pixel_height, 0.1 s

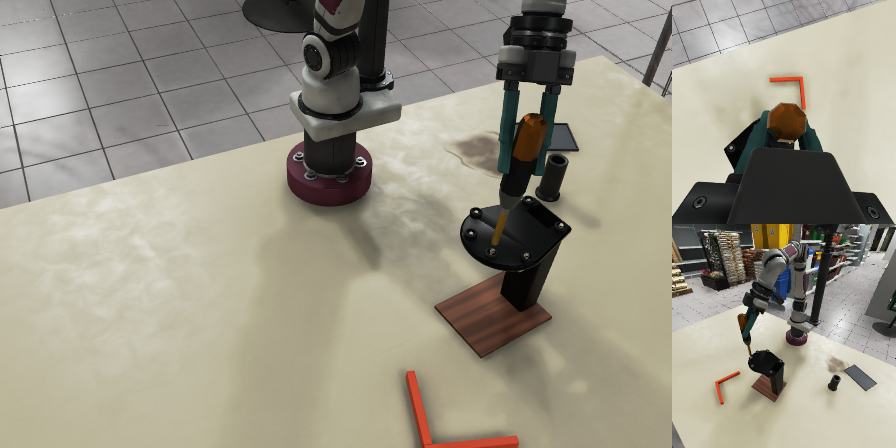R 238 509 640, -6 86 -50, -100 -4 4, 30. Camera 871, 2 69 72, 100 -2 0

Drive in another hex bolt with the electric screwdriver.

R523167356499499502470
